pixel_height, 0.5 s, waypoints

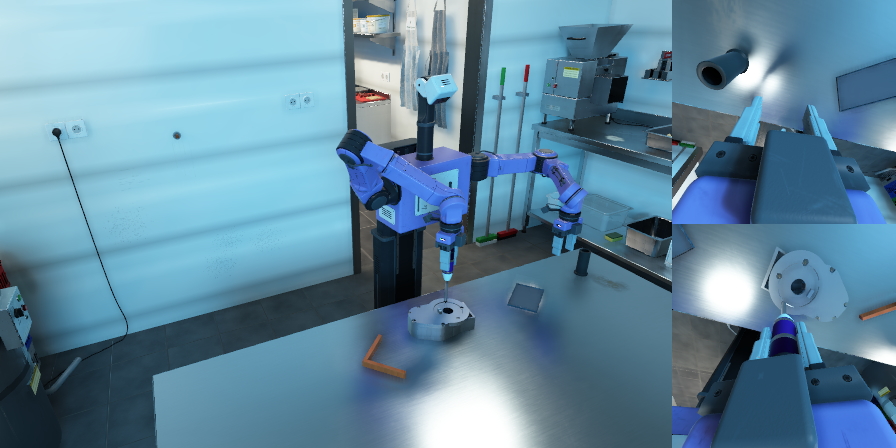R 319 755 1256, 0 100 0, -64 0 -77, 35. L 785 837 1459, 0 100 0, -88 0 -47, 60. Base. Camera 964, -2 43 90, 100 5 0

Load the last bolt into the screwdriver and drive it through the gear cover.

R447264203500501500490 L562248127501499500500 B500500499
